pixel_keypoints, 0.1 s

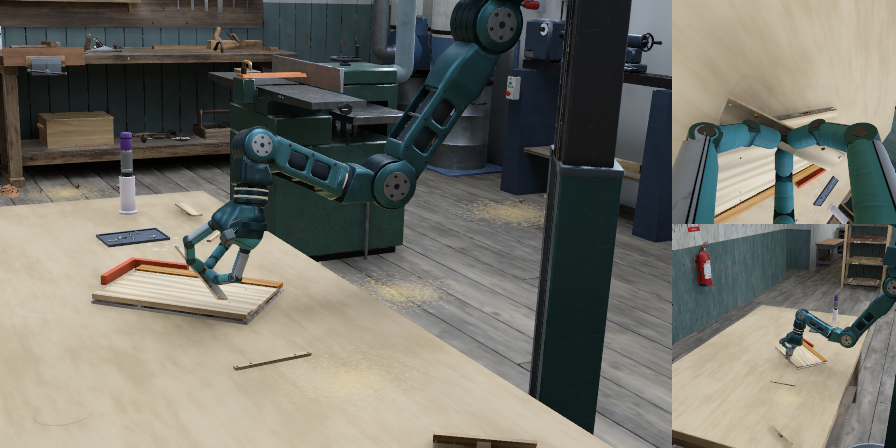R -235 87 1587, -60 74 30, -61 -66 43, 10, tips 0 -13 135, 11 7 135, -12 7 135. Base. Camera 593, 3 -97 -26

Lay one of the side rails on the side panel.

R403489518376574523371561525t500499500i498499499m502499499
